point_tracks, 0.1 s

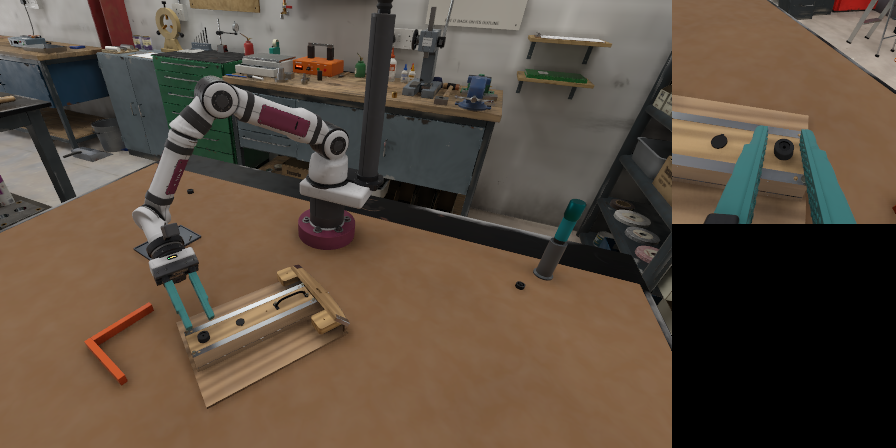R -257 175 639, 53 78 -32, -78 31 -54, 29. Camera 599, 4 -83 -55
0: (173.2, 264.0, 0.678)
1: (210.4, 310.9, 0.653)
2: (184.0, 322.9, 0.626)

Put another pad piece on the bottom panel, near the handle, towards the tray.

0: (168.3, 249.6, 0.704)
1: (209.0, 291.3, 0.687)
2: (182.5, 303.8, 0.653)
